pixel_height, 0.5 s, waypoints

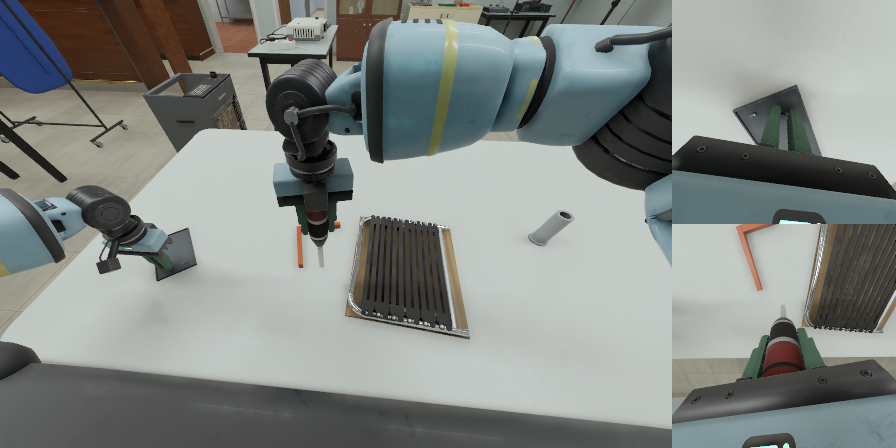R -33 311 261, 0 100 -4, 99 0 14, 37. L -447 511 298, 1 100 0, -100 1 8, 11. Base. Head 5 50. Camera 534, 0 76 65, 100 0 0

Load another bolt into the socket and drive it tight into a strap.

R317224224500500500488 L165264015500518500489 B500500500
